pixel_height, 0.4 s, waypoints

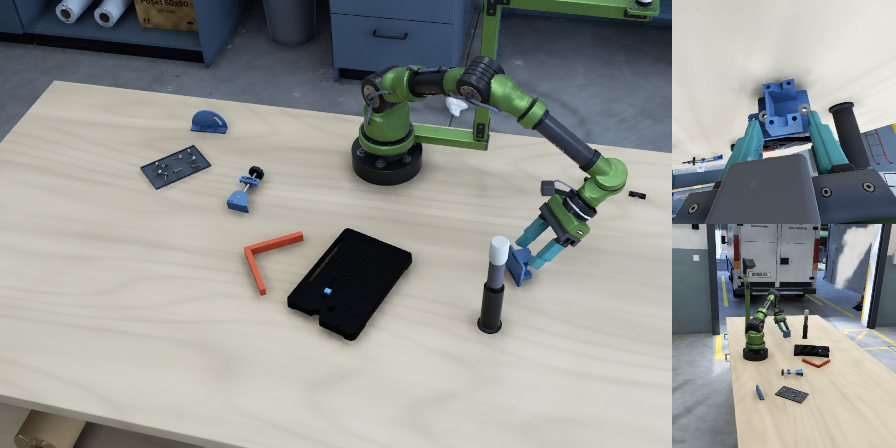R 333 1226 1152, -65 74 -18, 27 0 -96, 52. Camera 1287, -4 70 71, 100 5 0

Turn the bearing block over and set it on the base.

R527254054
